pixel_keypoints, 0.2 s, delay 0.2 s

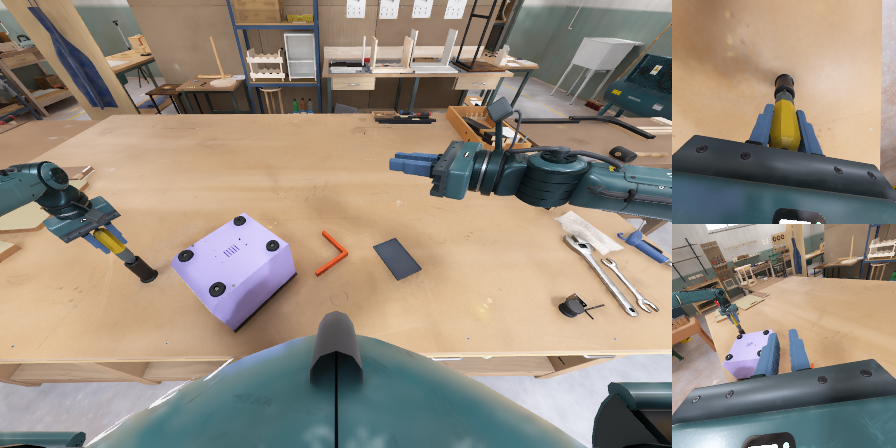R 116 -114 411, -82 -26 52, 56 -59 58, 15. L -596 54 600, 0 69 72, -56 59 -57, 29. Base. Head 0 46. Camera 632, 0 -69 -72

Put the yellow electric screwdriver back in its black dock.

R635419500 L243482508275534522284527494 B500500500 E500499
